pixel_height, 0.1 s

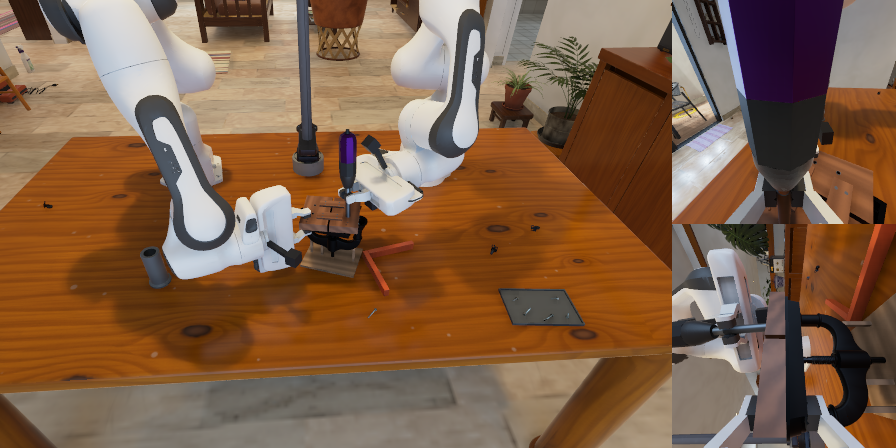R -61 537 670, 89 0 46, 0 100 0, 32. L 30 467 674, -87 11 -47, -47 10 88, 11. Camera 669, 1 63 78, 100 -1 0

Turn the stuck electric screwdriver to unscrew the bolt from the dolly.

R304221133500500500468 L347194202500500500489
